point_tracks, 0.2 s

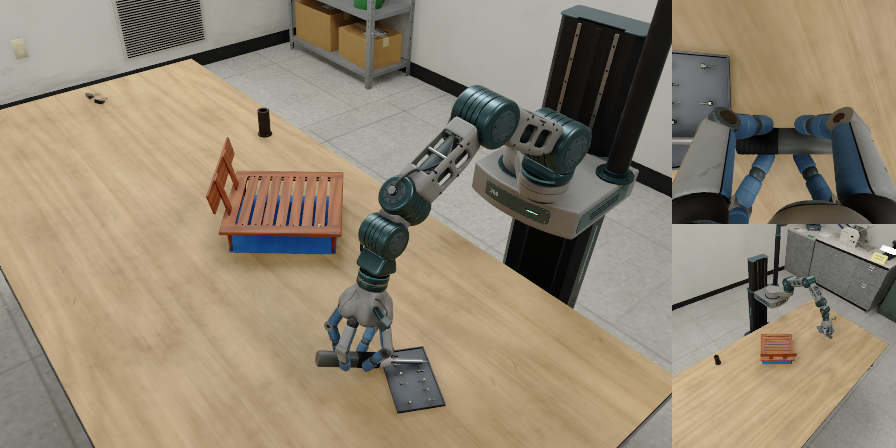R 35 261 1195, -20 92 34, -85 -34 41, 42, tips 0 -31 156, 30 0 157, 0 30 157, -30 0 156. Base. Camera 1746, 0 -79 -61
0: (365.9, 302.4, 1.154)
1: (366.2, 362.3, 1.182)
2: (339.4, 348.9, 1.208)
3: (0.000, -0.031, 0.156)
4: (0.030, 0.000, 0.157)
5: (0.000, 0.030, 0.157)
6: (-0.030, 0.000, 0.156)
base: (0.000, 0.000, 0.000)

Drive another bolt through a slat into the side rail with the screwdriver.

0: (365.6, 300.3, 1.150)
1: (362.4, 358.9, 1.182)
2: (342.0, 348.7, 1.201)
3: (0.001, -0.011, 0.148)
4: (-0.011, 0.007, 0.132)
5: (0.010, -0.012, 0.129)
6: (0.001, 0.008, 0.139)
